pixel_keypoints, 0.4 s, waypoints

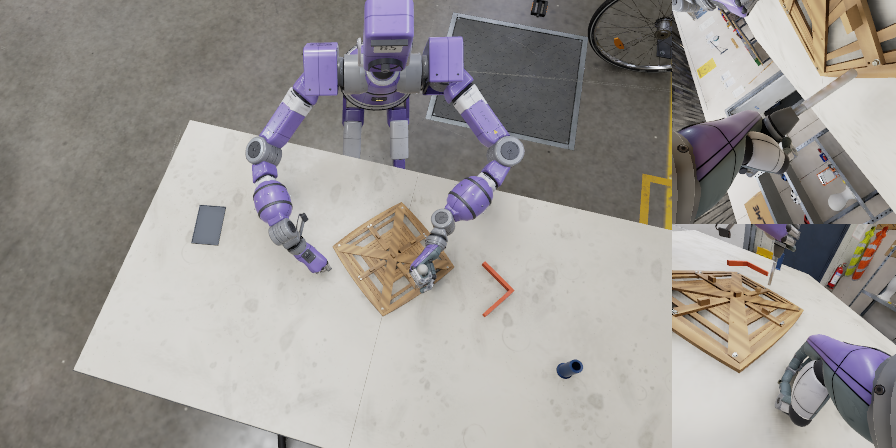R -47 133 1794, 18 26 95, 69 65 -32, 0, tips 18 40 105, 19 53 107, 7 45 65, -10 42 58. L 278 203 1562, 25 90 -35, 97 -26 3, 0, tips 35 -64 102, 20 -39 67, 5 -38 66, -10 -35 60. Base. Camera 1689, -3 -40 -92

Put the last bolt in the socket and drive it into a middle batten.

R478546501483554501487560501t500503499i500498499m500500500r500500500 L580545499596600500589602500t499500500i500492490m501492493r499492494 B500500500
